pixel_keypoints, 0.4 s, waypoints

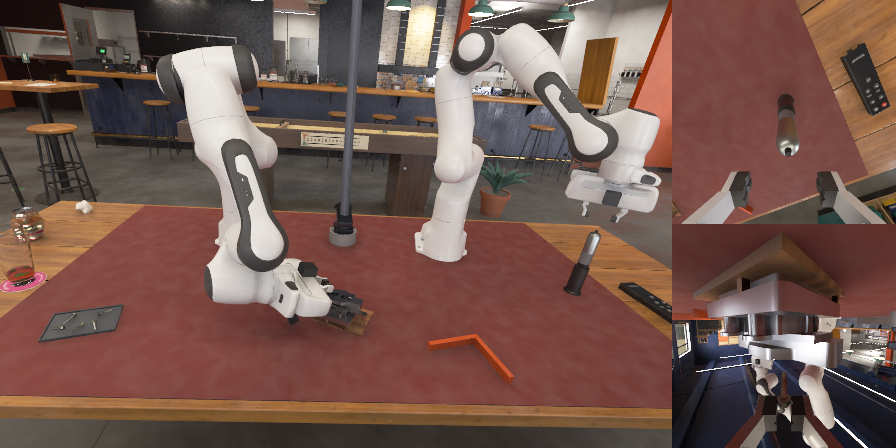R -25 151 865, 84 11 53, -45 -40 80, 11. L 754 -26 994, -6 91 42, 88 25 -41, 55. Camera 597, 6 -91 -41

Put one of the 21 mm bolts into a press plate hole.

R445588502492593505487586498
